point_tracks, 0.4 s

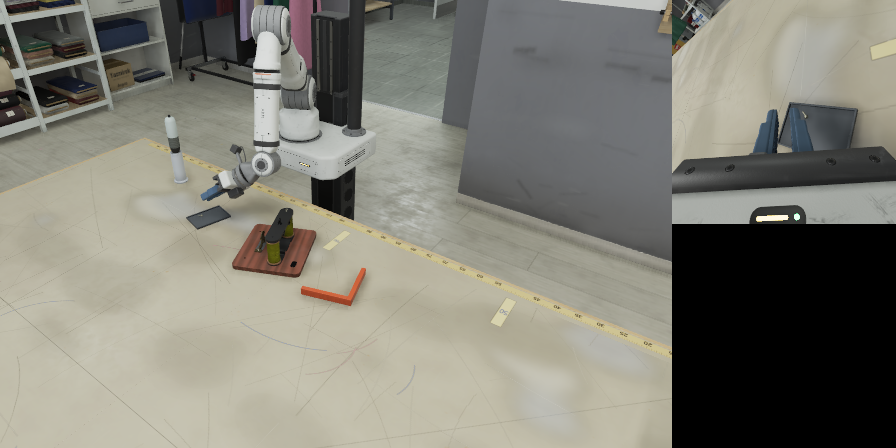R -387 -83 1497, -84 41 35, 38 0 92, 13. Base. Camera 844, 0 -83 -55
0: (237.4, 177.8, 1.455)
1: (203.1, 195.1, 1.481)
2: (209.9, 195.6, 1.512)
base: (0.000, 0.000, 0.000)

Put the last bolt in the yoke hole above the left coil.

0: (235.1, 183.1, 1.484)
1: (201.8, 202.9, 1.502)
2: (205.1, 198.6, 1.532)
